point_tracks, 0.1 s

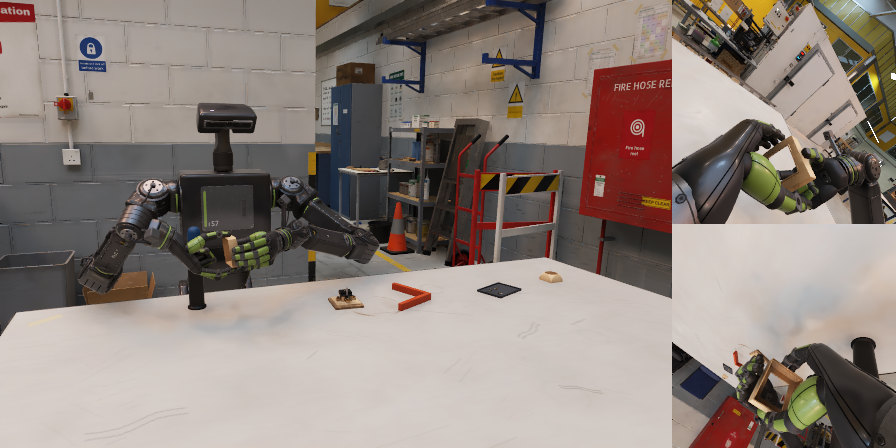R -261 67 1191, 90 -18 41, 11 98 18, 64, tips 15 6 124, 23 86 125, 6 85 125, -10 42 56, -22 41 51. L -250 59 1196, -91 16 -38, -40 -13 91, 88, tips 15 4 124, 21 -98 125, 4 -98 126, -12 -99 122, -28 -98 106. Base. Camera 468, 1 -98 -19
0: (176.2, 261.2, 1.143)
1: (224.4, 233.8, 1.184)
2: (229.8, 267.5, 1.199)
3: (0.015, 0.006, 0.124)
4: (0.023, 0.086, 0.125)
5: (0.006, 0.085, 0.125)
6: (-0.010, 0.042, 0.056)
7: (-0.022, 0.041, 0.051)
10: (279.1, 238.6, 1.242)
11: (227.5, 243.6, 1.244)
12: (237.0, 251.1, 1.147)
13: (0.015, 0.004, 0.124)
14: (0.021, -0.098, 0.125)
15: (0.004, -0.098, 0.126)
16: (-0.012, -0.099, 0.122)
17: (-0.028, -0.098, 0.106)
base: (0.000, 0.000, 0.000)

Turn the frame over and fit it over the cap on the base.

0: (176.3, 261.2, 1.143)
1: (225.0, 236.9, 1.185)
2: (229.4, 264.6, 1.197)
3: (0.016, 0.021, 0.124)
4: (0.024, 0.078, 0.125)
5: (0.006, 0.078, 0.123)
6: (-0.011, 0.043, 0.056)
7: (-0.021, 0.041, 0.052)
10: (279.2, 238.6, 1.242)
11: (227.7, 243.6, 1.243)
12: (236.9, 250.9, 1.149)
13: (0.015, -0.002, 0.124)
14: (0.021, -0.094, 0.125)
15: (0.004, -0.093, 0.126)
16: (-0.012, -0.094, 0.122)
17: (-0.028, -0.094, 0.108)
